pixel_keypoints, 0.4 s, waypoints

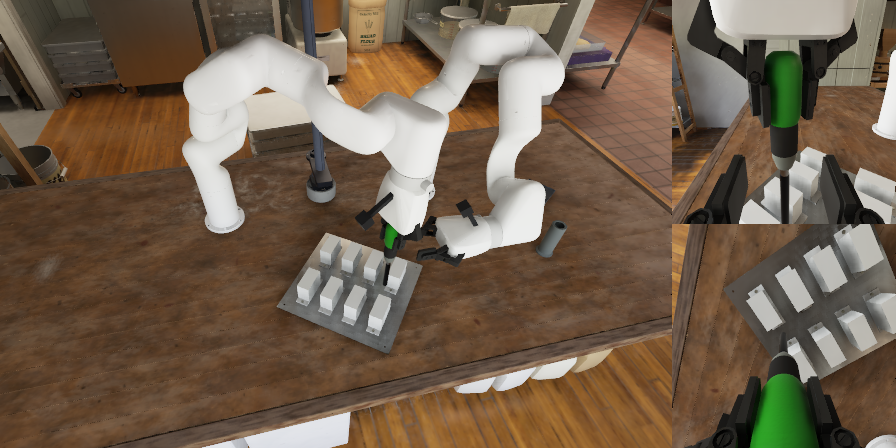R 124 24 810, -9 73 68, -54 -61 58, 34. L 193 44 853, -98 15 -15, -21 -69 69, 55. Camera 1624, 0 -70 -71

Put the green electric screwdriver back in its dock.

R568449499559519511553511487 L626517499
